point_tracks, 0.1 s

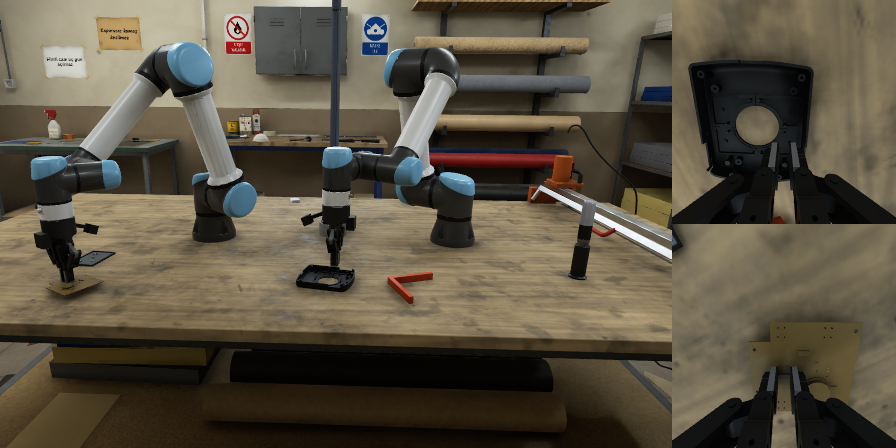R -697 126 1178, -1 96 28, 86 15 -49, 12. L -2 90 1260, -2 96 27, 22 -26 94, 10. Camera 1260, 1 -96 -28
0: (58.2, 227.5, 1.145)
1: (62.1, 270.5, 1.186)
2: (69.1, 273.1, 1.170)
10: (335.1, 213.4, 1.228)
11: (335.4, 253.7, 1.274)
12: (333.0, 257.2, 1.246)

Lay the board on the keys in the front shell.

0: (56.4, 217.9, 1.137)
1: (60.9, 261.7, 1.178)
2: (67.1, 263.9, 1.164)
10: (335.0, 213.3, 1.228)
11: (335.4, 253.6, 1.274)
12: (333.0, 257.1, 1.246)
